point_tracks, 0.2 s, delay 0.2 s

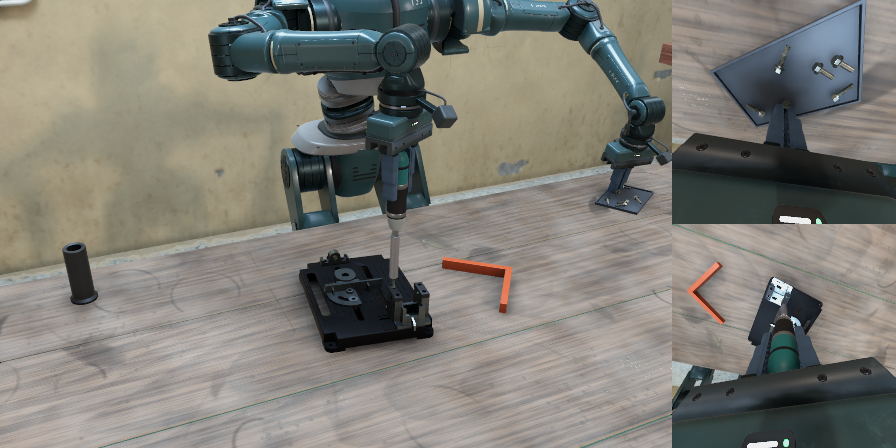R 94 -55 984, 0 89 45, -61 36 -71, 30. L 684 -90 1578, -6 78 62, -95 14 -28, 4. Base. Camera 655, 0 -89 -45
0: (399.9, 110.4, 0.930)
1: (405.2, 181.8, 1.001)
2: (387.4, 192.1, 0.966)
10: (631.6, 144.0, 1.504)
11: (610.5, 186.7, 1.575)
12: (618.6, 185.5, 1.582)
base: (0.000, 0.000, 0.000)

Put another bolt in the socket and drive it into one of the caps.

0: (398.0, 111.5, 0.931)
1: (398.3, 185.8, 0.992)
2: (391.2, 189.9, 0.978)
10: (631.6, 144.4, 1.505)
11: (611.1, 187.0, 1.576)
12: (618.0, 186.0, 1.582)
